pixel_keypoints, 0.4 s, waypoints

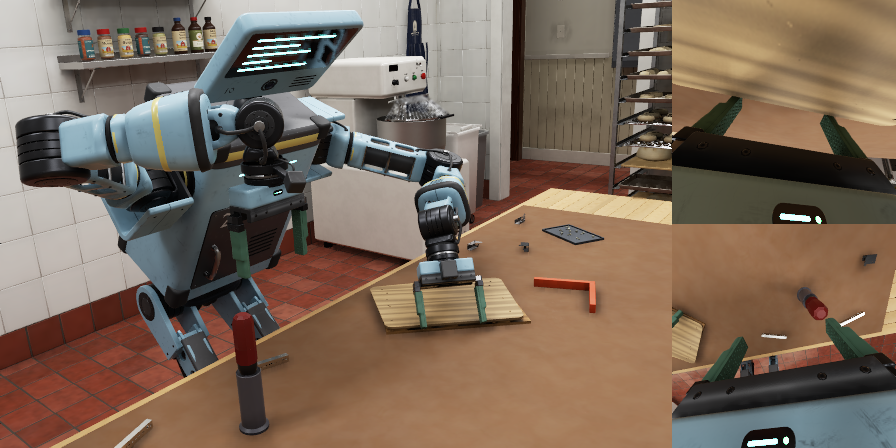R -97 52 981, 6 96 28, -66 25 -71, 110. L 237 194 1287, 10 94 -33, 100 -9 4, 110. Base. Camera 1352, -6 -96 -29

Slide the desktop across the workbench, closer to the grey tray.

R430436500466531500405568500 L604549504645630506582637505 B500500500
